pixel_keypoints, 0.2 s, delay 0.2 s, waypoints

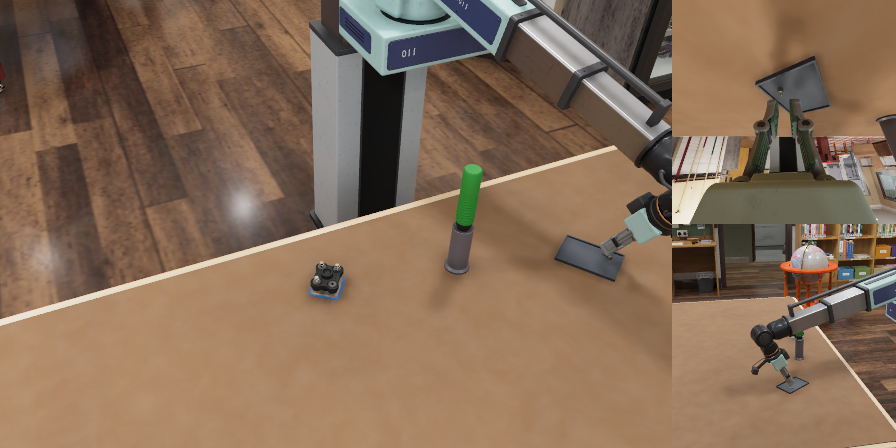R 521 39 1227, -26 40 88, -85 34 -40, 15. Base. Camera 879, 0 -75 -66

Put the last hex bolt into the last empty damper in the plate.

R818491502781524502768534502 B500499500
